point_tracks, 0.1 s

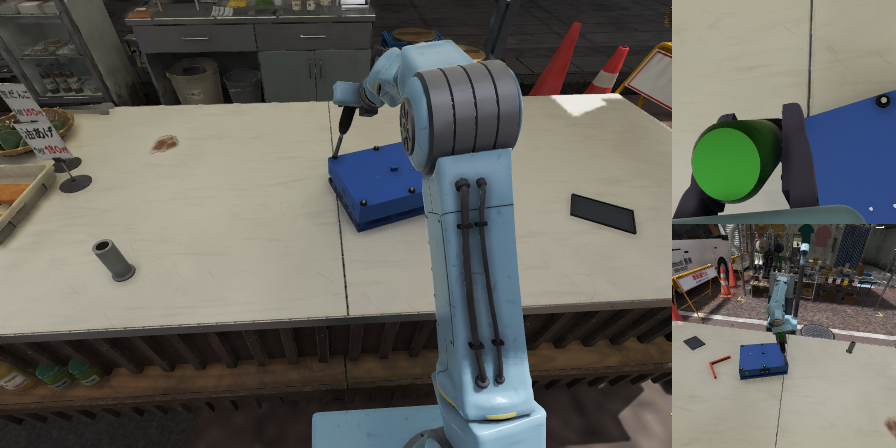R 48 -293 785, -32 -11 94, 95 -3 32, 30. Base. Camera 607, 0 -70 -72
0: (376.3, 88.7, 0.671)
1: (344.9, 102.0, 0.777)
2: (364.1, 103.7, 0.792)
base: (0.000, 0.000, 0.000)

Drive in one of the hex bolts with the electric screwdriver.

0: (376.1, 88.9, 0.672)
1: (350.8, 102.9, 0.782)
2: (358.4, 103.6, 0.788)
